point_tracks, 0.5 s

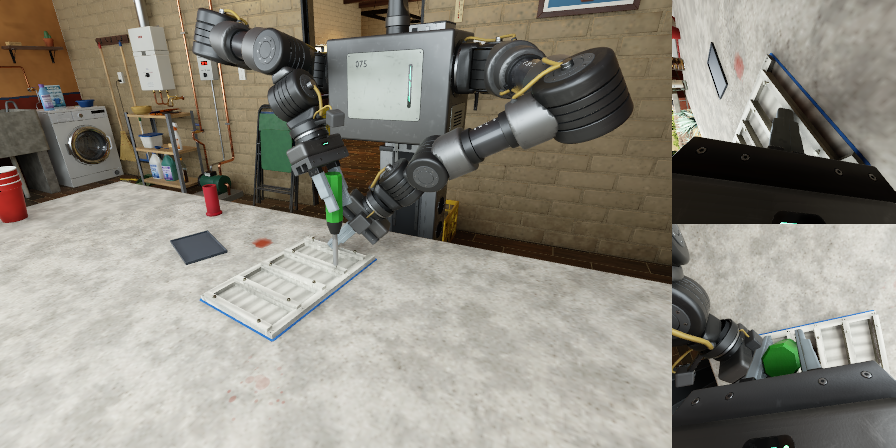R 5 -41 666, 39 92 10, -60 34 -72, 31. L -3 41 803, -66 59 46, 70 70 11, 0. Base. Camera 388, -3 -92 -40
0: (312.5, 140.8, 0.654)
1: (345.7, 197.3, 0.685)
2: (329.4, 205.2, 0.648)
10: (371.2, 208.5, 0.748)
11: (336.6, 244.2, 0.804)
12: (330.4, 238.0, 0.802)
base: (0.000, 0.000, 0.000)

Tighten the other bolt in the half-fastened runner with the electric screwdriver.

0: (312.3, 144.8, 0.656)
1: (340.7, 203.2, 0.675)
2: (334.4, 206.3, 0.661)
10: (370.5, 210.0, 0.750)
11: (336.4, 245.7, 0.806)
12: (330.1, 239.5, 0.804)
